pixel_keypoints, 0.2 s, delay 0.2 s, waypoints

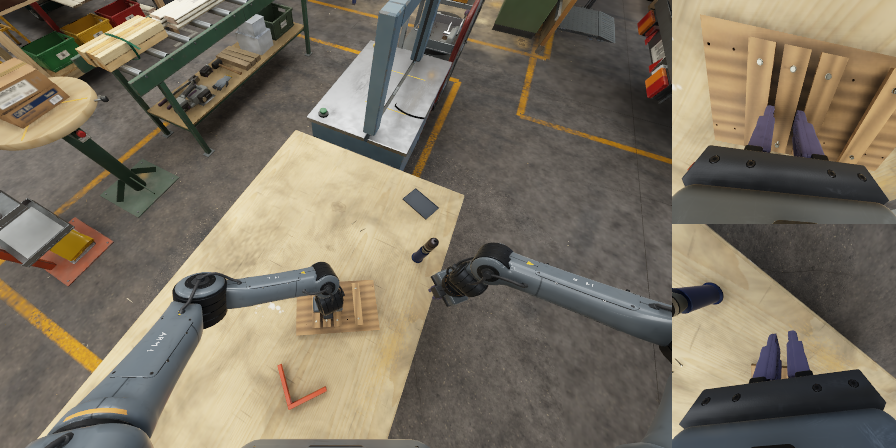R 333 229 748, 0 44 90, 34 84 -41, 14. L -35 310 836, -7 43 90, 100 -3 9, 29. Base. Head 0 64. Camera 928, 0 -44 -90

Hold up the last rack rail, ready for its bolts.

R614590500595593500600608500 L489617496497621497481623499 B500500500 E501500
